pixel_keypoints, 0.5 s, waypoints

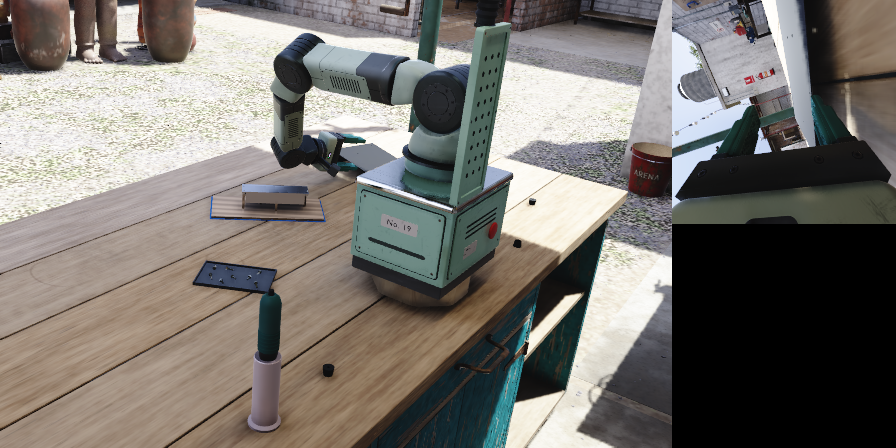R 52 -190 2037, 77 -2 63, -28 89 36, 67. Camera 1478, 8 -91 -40

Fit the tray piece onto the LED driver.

R484397503524377503515421503
